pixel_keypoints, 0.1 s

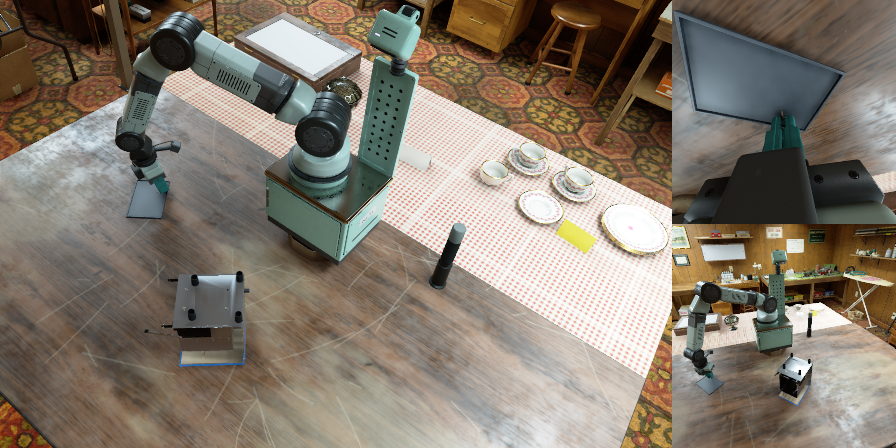R -504 -109 1606, 11 56 82, -51 -68 53, 6. Camera 1198, 10 -66 -75

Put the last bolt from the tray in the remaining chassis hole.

R310397491327440493325435490
